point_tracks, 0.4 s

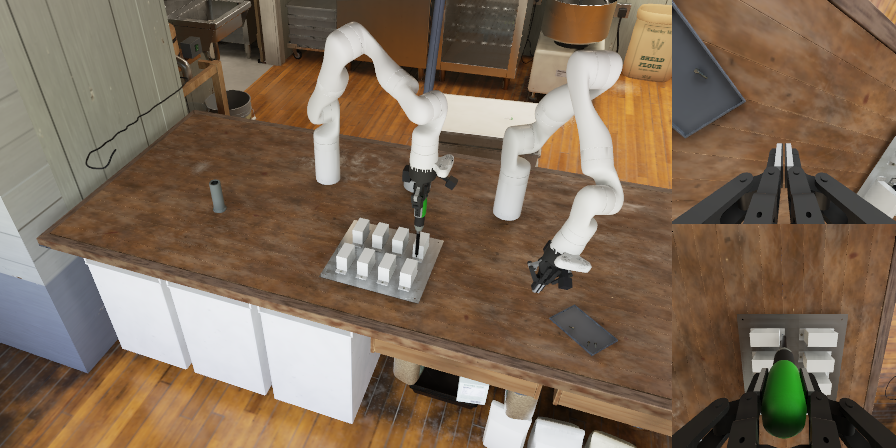R 242 -52 1606, 4 78 62, -38 59 -71, 34. L 553 165 1530, -23 72 66, -97 -18 -14, 2. Camera 1190, -3 -78 -62
0: (422.1, 169.5, 1.531)
1: (422.1, 199.5, 1.626)
2: (416.9, 210.2, 1.587)
10: (559.6, 253.5, 1.451)
11: (534.3, 282.8, 1.528)
12: (541.7, 284.1, 1.531)

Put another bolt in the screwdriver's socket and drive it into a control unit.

0: (421.9, 171.0, 1.535)
1: (421.6, 201.8, 1.626)
2: (417.3, 210.6, 1.594)
10: (566.2, 258.7, 1.435)
11: (546.0, 291.6, 1.508)
12: (553.7, 289.5, 1.517)
